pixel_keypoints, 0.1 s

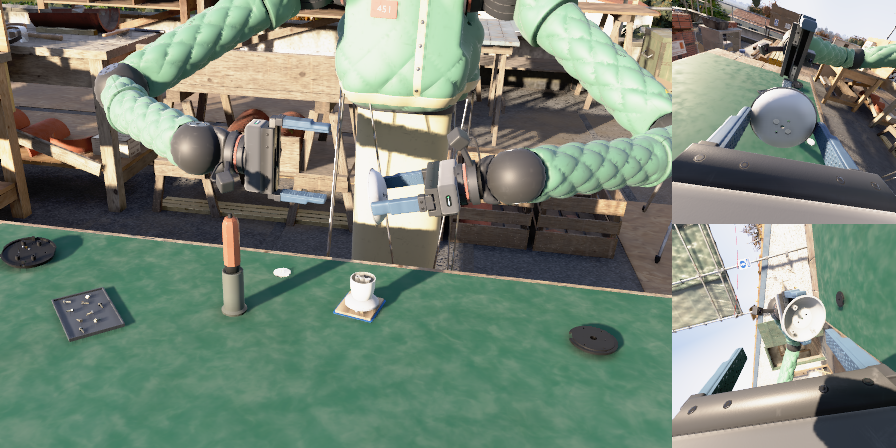R -25 -97 1039, 98 14 -14, -6 90 43, 110. L 76 -47 1041, -96 12 25, 17 -45 88, 88. Base. Camera 668, 3 -91 -42

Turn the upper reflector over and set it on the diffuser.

R416398500487350498486464497 L610432498538416489530450496 B500500500
